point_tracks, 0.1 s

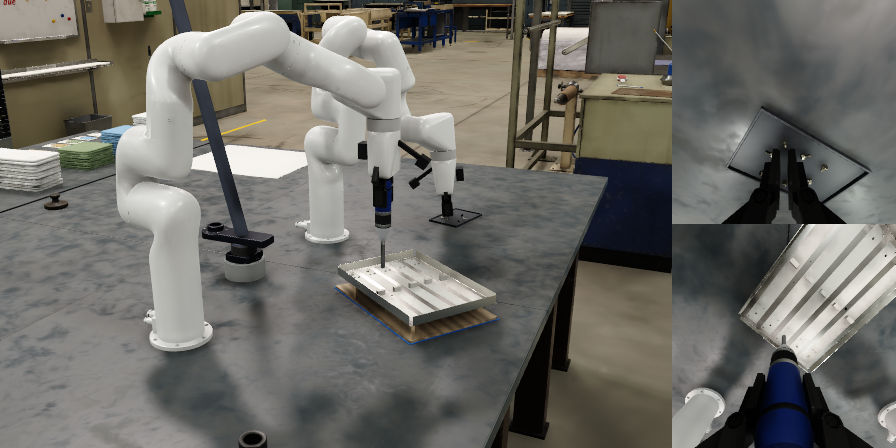R 108 -68 1604, 2 95 32, -36 30 -88, 38. L 334 -49 2106, 12 96 27, 15 -28 95, 7. Camera 1432, -1 -95 -32
0: (382.4, 141.5, 1.566)
1: (386.0, 190.0, 1.629)
2: (378.4, 196.6, 1.578)
10: (443.2, 167.4, 2.074)
11: (446.2, 205.3, 2.119)
12: (446.2, 207.7, 2.093)

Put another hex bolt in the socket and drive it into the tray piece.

0: (382.0, 143.6, 1.567)
1: (383.1, 194.1, 1.614)
2: (380.4, 196.5, 1.595)
10: (443.2, 167.4, 2.074)
11: (446.2, 205.3, 2.119)
12: (446.2, 207.8, 2.092)
